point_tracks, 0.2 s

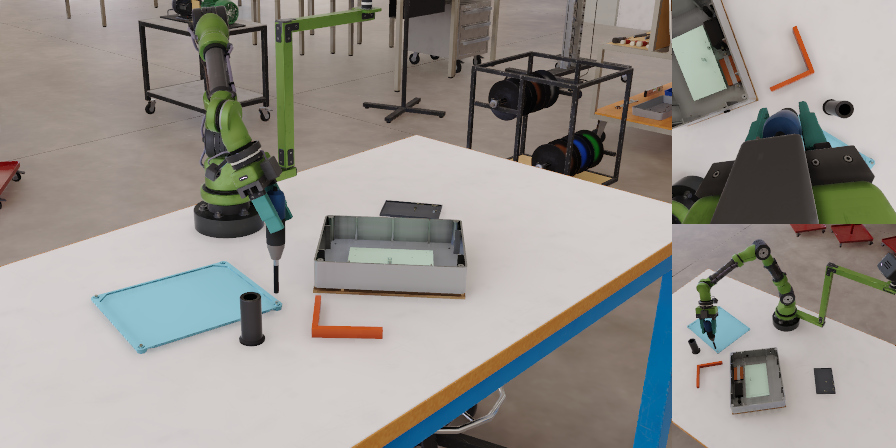R -107 -8 1584, 44 86 24, -26 38 -89, 42. Camera 803, 0 -92 -39
0: (248.6, 162.7, 1.556)
1: (283.5, 212.9, 1.612)
2: (273.1, 225.0, 1.557)

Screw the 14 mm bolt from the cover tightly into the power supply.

0: (248.7, 163.6, 1.557)
1: (282.8, 214.7, 1.609)
2: (274.0, 224.9, 1.562)
